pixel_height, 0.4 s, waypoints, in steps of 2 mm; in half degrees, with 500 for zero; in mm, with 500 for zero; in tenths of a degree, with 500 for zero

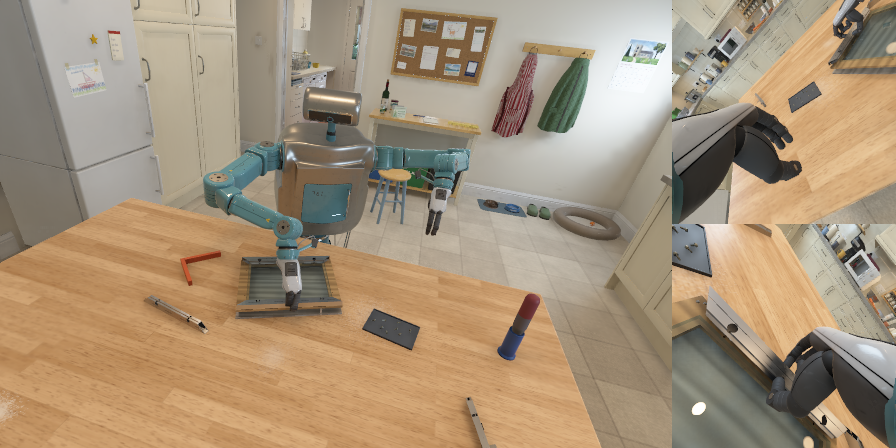R -61 701 761, -7 100 3, 22 4 -97, 10, tips 18 29 107, 18 63 108, 7 45 63. L 376 548 1017, 0 100 -1, 18 0 98, 30, tips 15 -25 124, 24 -69 126, 6 -69 125. Base. Camera 1501, 5 48 87, 99 -10 0

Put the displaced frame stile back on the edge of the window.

R289303399505500501490t499507496i502491496m500500500 L429227476500500500501t500501500i500500500m500500500
